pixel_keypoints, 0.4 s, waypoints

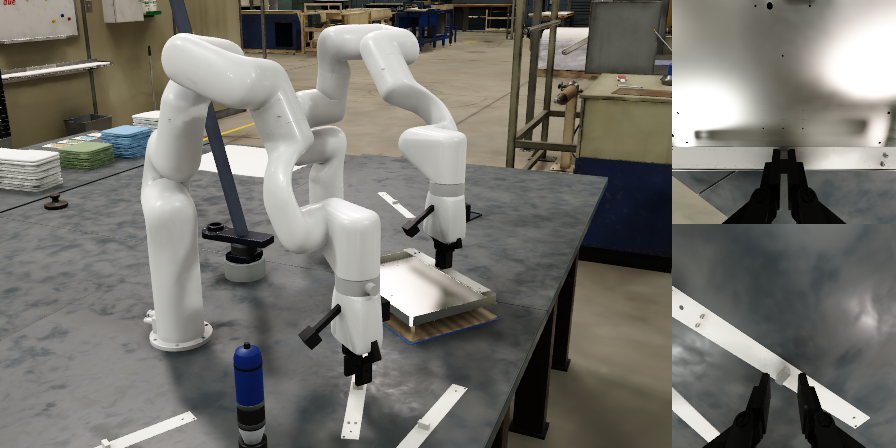R 38 248 1222, 1 95 32, -50 -27 82, 28. L 242 74 1575, 1 95 32, -47 -27 84, 7. Camera 1432, -1 -95 -32

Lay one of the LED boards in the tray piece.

R520617499522723495519700504 L607486505603560503609564506
